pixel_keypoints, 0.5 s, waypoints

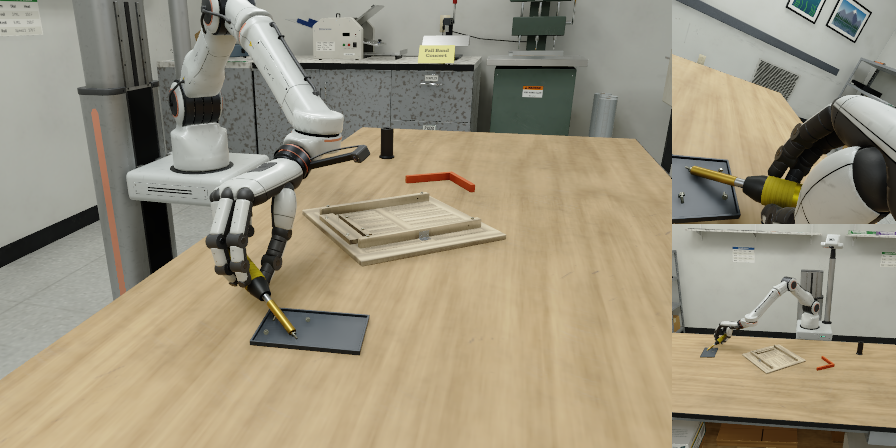R -124 74 834, -9 99 -11, -64 -14 -76, 25, tips 21 43 176, 33 90 177, 9 89 177, -14 61 80, -31 59 72. Base. Camera 1167, -1 -94 -34

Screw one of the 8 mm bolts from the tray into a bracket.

R428455490427577483412574496t502523493i499490497m499489495r500501500l501500501 B500500500
